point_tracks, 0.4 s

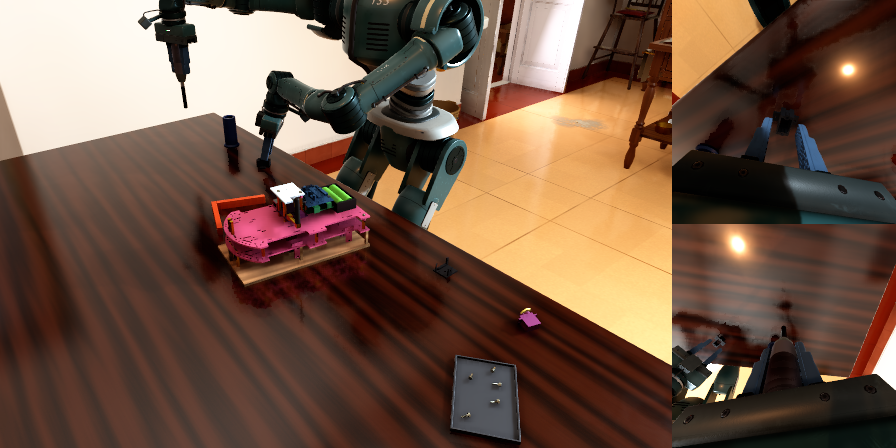R -437 -437 1477, 0 86 51, -85 -26 45, 31. L -199 -203 1500, -25 82 52, -11 51 -85, 33. Base. Camera 634, 0 -86 -51
0: (173.1, 22.6, 1.416)
1: (186.4, 68.9, 1.465)
2: (173.2, 66.5, 1.488)
10: (273.5, 113.0, 1.438)
11: (263.3, 155.6, 1.478)
12: (267.4, 148.3, 1.523)
base: (0.000, 0.000, 0.000)

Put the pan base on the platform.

0: (173.1, 22.3, 1.415)
1: (182.3, 67.8, 1.472)
2: (177.2, 66.9, 1.481)
10: (272.1, 119.9, 1.447)
11: (262.1, 162.0, 1.487)
12: (266.2, 154.4, 1.532)
